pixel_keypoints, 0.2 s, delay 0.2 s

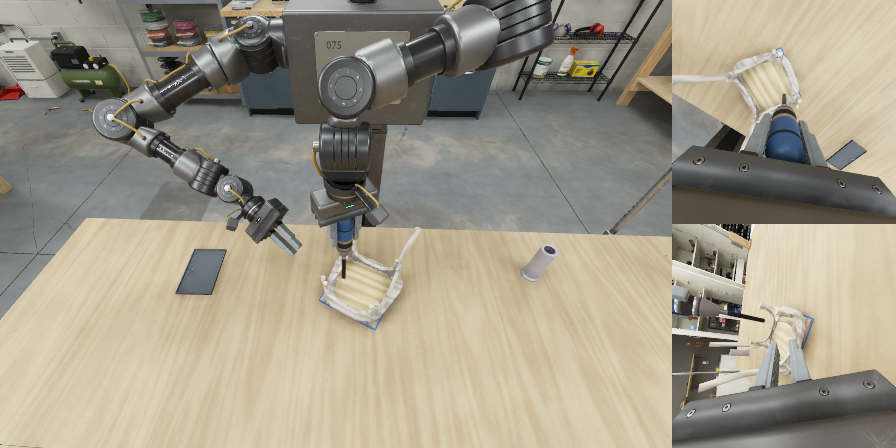R -105 58 758, 72 69 -8, -60 68 42, 15. L 16 24 606, 1 66 75, -92 29 -25, 35. Base. Camera 713, -2 -67 -74

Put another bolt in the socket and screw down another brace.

R403486489435539513433541526 L512500512507562515516555503 B500500500
